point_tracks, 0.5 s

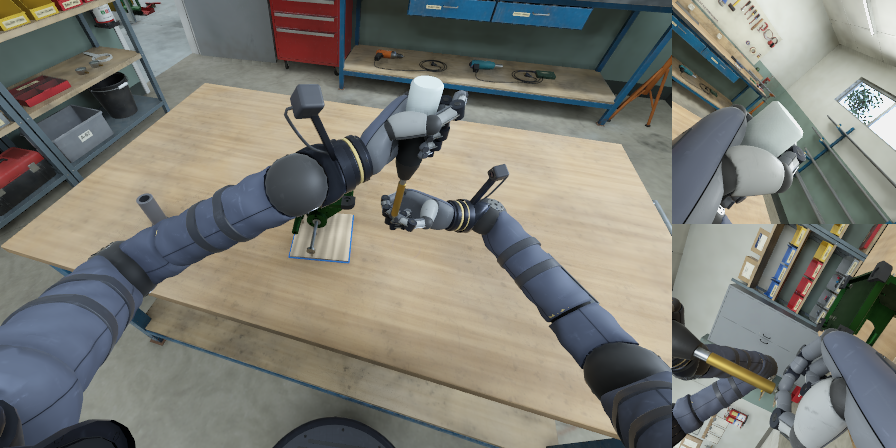R 93 -8 507, -69 39 -61, -71 -55 45, 0, tips 18 38 107, 19 51 108, 7 45 63, -10 43 56, -22 42 51. L 162 -121 356, 98 10 -18, -18 84 -51, 0, tips 37 -65 102, 19 -34 73, 5 -33 73, -9 -28 69, -21 -28 68. Base. Head 7 50. Camera 637, 0 -64 -77
0: (424.6, 195.5, 0.581)
1: (393.9, 221.8, 0.503)
2: (384.7, 215.5, 0.512)
3: (0.018, 0.038, 0.107)
4: (0.019, 0.051, 0.108)
5: (0.007, 0.045, 0.063)
6: (-0.010, 0.043, 0.056)
7: (-0.022, 0.042, 0.051)
10: (369.9, 118.2, 0.377)
11: (470.1, 128.0, 0.351)
12: (469.2, 116.8, 0.361)
13: (0.037, -0.065, 0.102)
14: (0.019, -0.034, 0.073)
15: (0.005, -0.033, 0.073)
16: (-0.009, -0.028, 0.069)
17: (-0.021, -0.028, 0.068)
base: (0.000, 0.000, 0.000)
head: (0.123, 0.873)

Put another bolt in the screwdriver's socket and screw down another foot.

0: (424.9, 195.0, 0.580)
1: (394.3, 221.4, 0.502)
2: (384.8, 214.9, 0.511)
3: (0.020, 0.053, 0.097)
4: (0.022, 0.038, 0.098)
7: (-0.021, 0.042, 0.051)
10: (370.2, 118.8, 0.378)
11: (470.6, 127.7, 0.350)
12: (469.8, 116.5, 0.360)
13: (0.034, -0.074, 0.096)
14: (0.022, -0.044, 0.053)
15: (0.005, -0.045, 0.055)
16: (-0.010, -0.042, 0.051)
17: (-0.023, -0.041, 0.047)
